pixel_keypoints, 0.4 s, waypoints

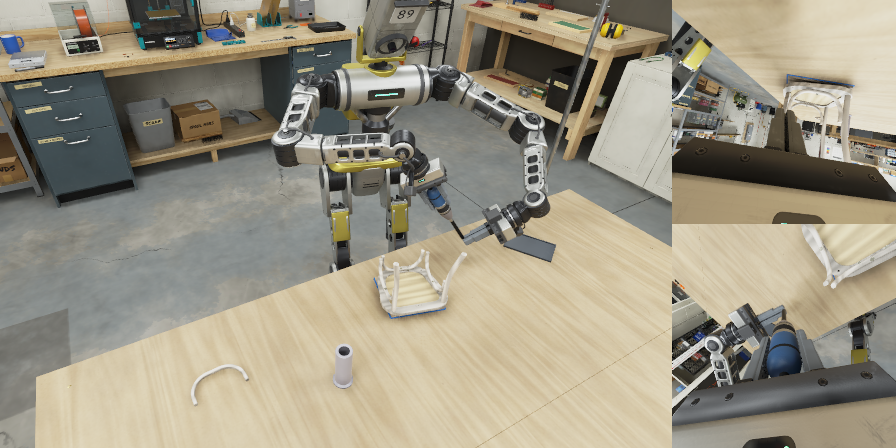R 278 -59 1178, 56 63 54, -82 33 47, 35. L 381 45 1267, -83 48 29, 7 60 -80, 2. Base. Camera 907, 2 -80 -60

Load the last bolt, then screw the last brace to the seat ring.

R581420500609460504594471496 L668492500631526497628516502
